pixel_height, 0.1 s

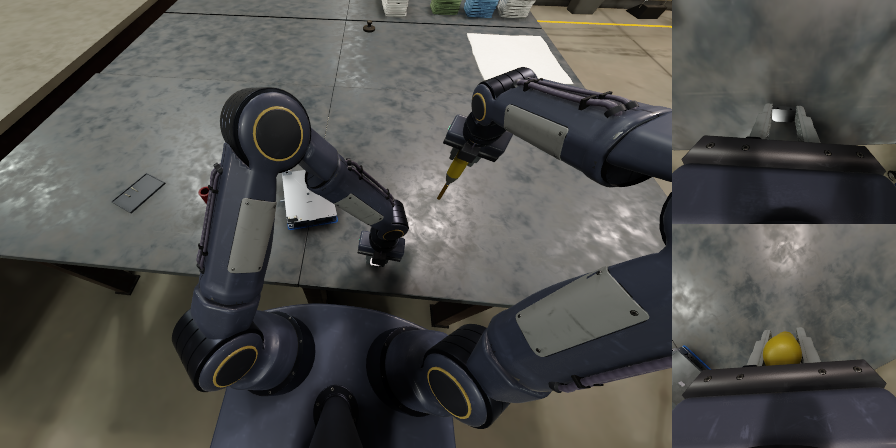R 307 435 445, 21 91 36, 86 0 -51, 34. L 114 669 274, 0 100 -1, 98 -1 -22, 31. Base. Camera 691, 0 86 51, 100 0 0

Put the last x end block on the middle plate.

R462156258500500500466 L375260023500501500488
